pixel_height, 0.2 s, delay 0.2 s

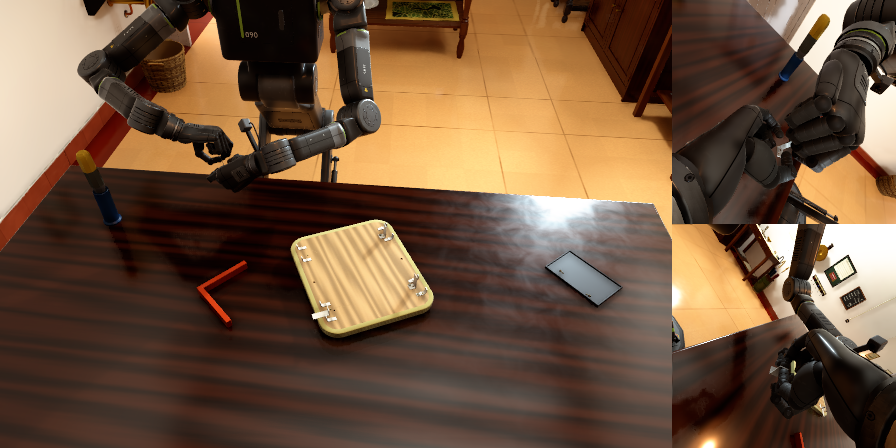R -302 805 1102, 39 91 -18, 89 -32 31, 0, tips 18 39 106, 20 51 107, 7 45 63, -10 43 56, -22 42 51. L -306 823 1108, -39 43 81, 77 -33 55, 13, tips 17 -28 106, 18 -67 108, 6 -44 74, -10 -40 66, -22 -40 59. Base. Camera 943, -1 68 73, 100 1 0

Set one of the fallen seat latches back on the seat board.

R223161138t502513492i502488491m500500500r500500500l500500500 L225168122500500500501t500501500m500500500r500500500l500500500 B500500500
